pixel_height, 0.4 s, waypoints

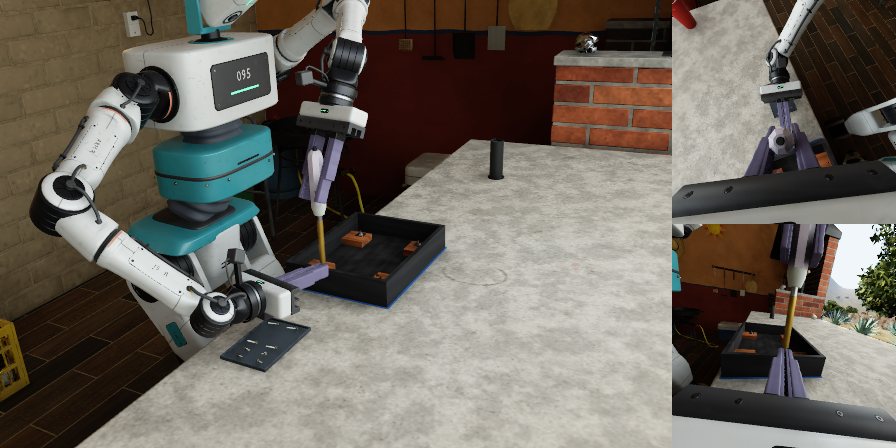R -62 558 1140, 67 9 74, 74 0 -67, 2. L -63 401 1139, -29 90 -33, -75 1 67, 28. Base. Camera 637, -2 38 93, 100 5 0

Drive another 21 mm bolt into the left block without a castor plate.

R319269081500500499498 L312198228500500500472 B500500500
